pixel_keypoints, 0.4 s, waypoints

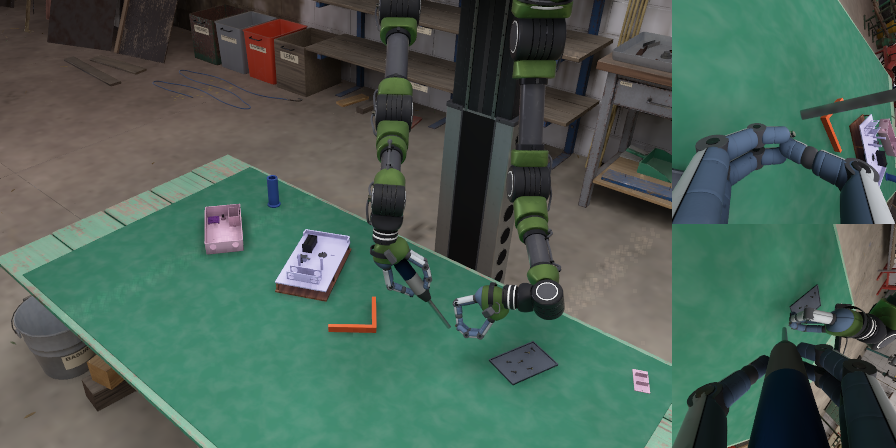R 198 153 1578, 60 76 26, 80 -55 -24, 26, tips 0 -22 144, 12 22 146, -12 21 146. L 307 262 1636, -68 61 41, -61 -78 15, 0, tips 0 4 128, 12 -3 131, -12 -4 131. Base. Camera 1231, -1 -84 -55

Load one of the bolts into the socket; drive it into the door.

R552537499575596499585587501t500519493i500484494m500485495 L656613500617648500622658500t500498500i500502500m500501499 B500500500
